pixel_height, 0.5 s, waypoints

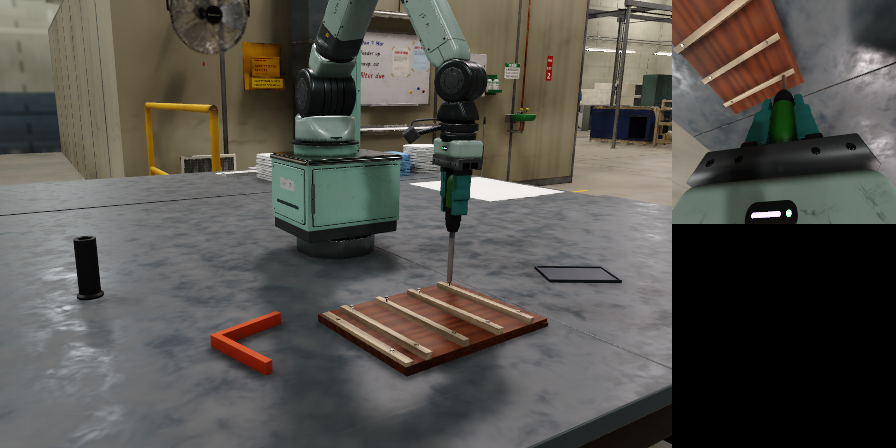R 218 195 993, 0 100 0, -30 0 95, 29. Camera 371, 0 22 97, 100 0 0

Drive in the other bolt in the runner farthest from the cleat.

R453209171500500500471
